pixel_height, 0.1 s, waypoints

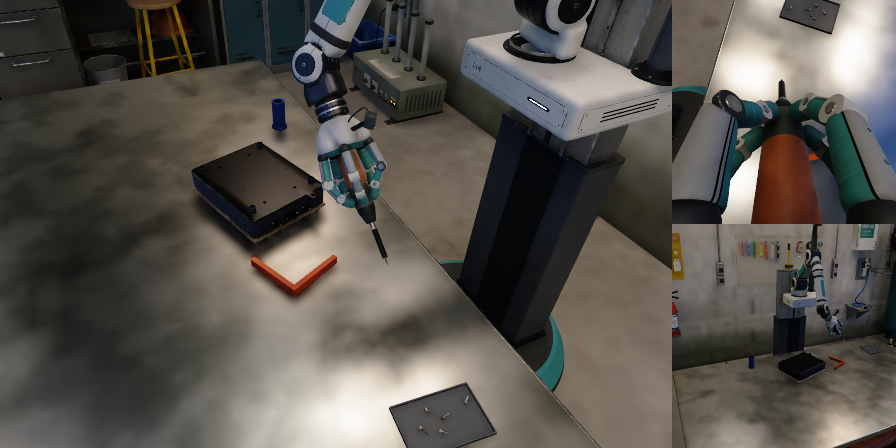R 61 555 726, 35 75 -56, -86 49 12, 31, tips 0 -21 146, 20 -6 146, 13 19 146, -14 21 146, -23 -7 145. Base. Camera 773, 2 65 76, 100 -2 0

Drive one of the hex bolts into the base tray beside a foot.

R345179225507499505486t498515492i474508483m483480485r516471478l533514475 B500500500
